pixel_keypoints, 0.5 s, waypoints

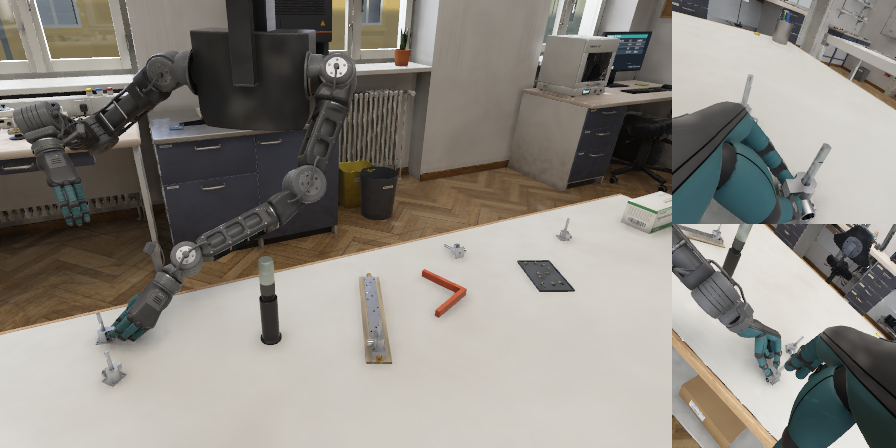R -616 -35 1024, -1 89 46, 64 37 -68, 96, tips 15 -12 123, 21 106 124, 4 106 125, -13 107 122. L -498 240 960, -78 61 14, -19 -45 87, 4, tips 15 -31 124, 16 -55 125, 7 -44 72, -10 -40 64. Base. Camera 685, 1 -89 -46

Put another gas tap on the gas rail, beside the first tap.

R229405500 L314600488276643486275651492t502484495i502515494m500500494r500499494
